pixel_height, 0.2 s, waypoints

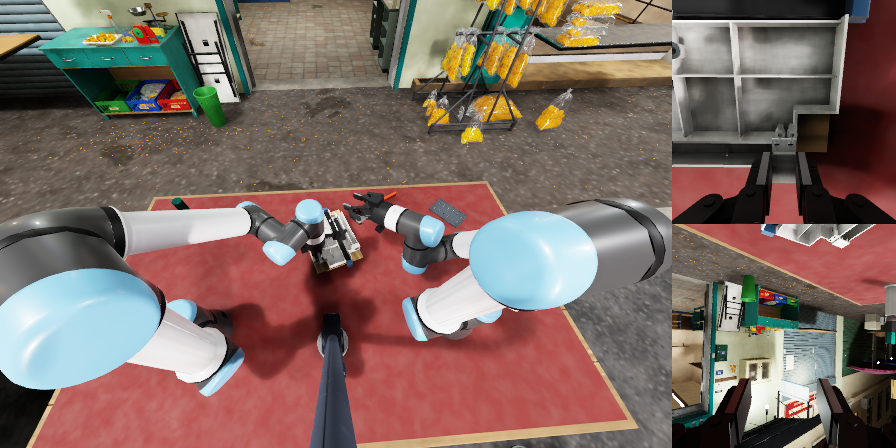R 61 595 493, -71 31 63, -66 3 -75, 50. L -74 777 380, 0 100 1, 38 1 -93, 17. Camera 852, 0 83 56, 100 0 0

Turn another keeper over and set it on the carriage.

R353201258500500500500 L316255067500500500483
